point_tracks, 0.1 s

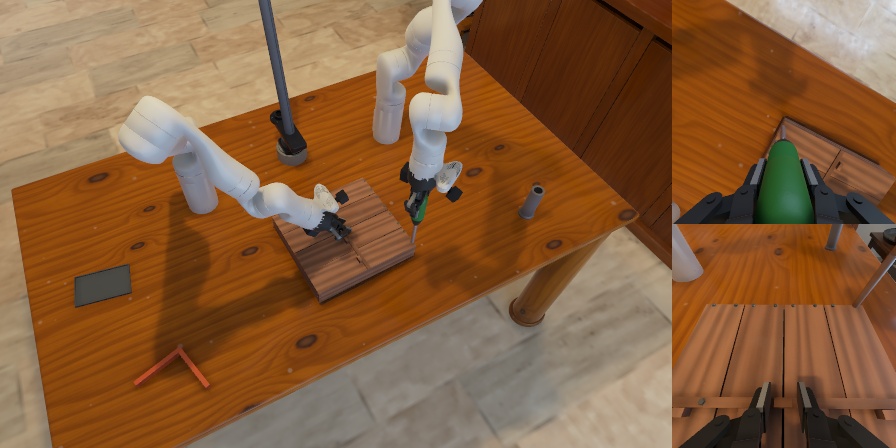R 16 3 1366, 55 18 81, 50 71 -50, 28. L 208 -47 1233, 3 58 82, -55 69 -47, 36. Camera 1966, 1 -58 -82
0: (315.9, 215.9, 1.268)
1: (336.5, 218.2, 1.378)
2: (345.2, 230.4, 1.354)
10: (423.0, 173.0, 1.135)
11: (412.0, 212.0, 1.219)
12: (422.5, 196.9, 1.246)

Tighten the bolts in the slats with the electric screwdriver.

10: (423.3, 173.7, 1.136)
11: (415.4, 207.5, 1.230)
12: (419.1, 202.2, 1.239)
